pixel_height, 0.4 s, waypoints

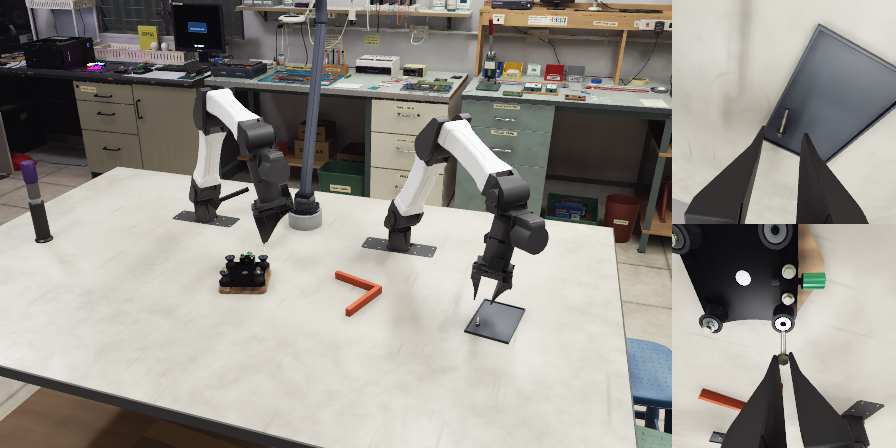R -182 674 1403, 24 97 -6, -13 9 99, 11. L 319 722 1192, -23 95 -19, 94 17 -28, 34. Camera 777, 0 41 91, 100 1 0

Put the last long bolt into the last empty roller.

R262238100500503502496 L483296055
